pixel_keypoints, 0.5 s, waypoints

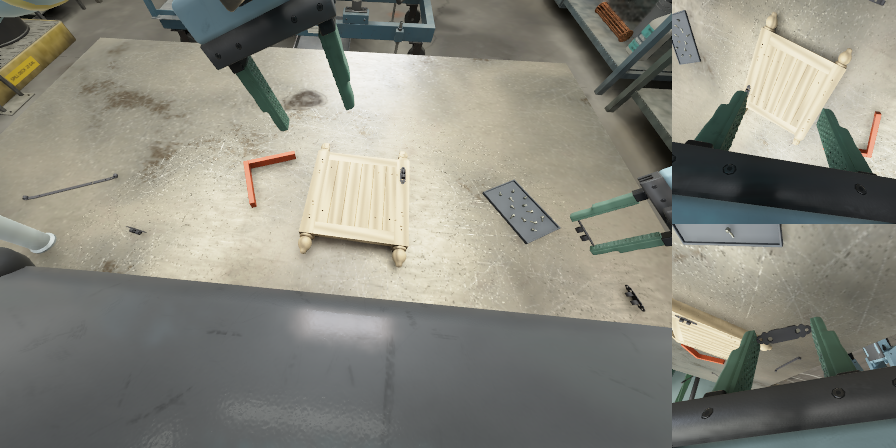R 419 13 395, -53 35 77, 46 88 -9, 51. L -27 -130 265, 34 46 82, -94 18 30, 69. Base. Head 5 63. Camera 1248, 0 -46 -89

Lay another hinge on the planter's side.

R808451514686452445698514430 L379172625451366544503310517
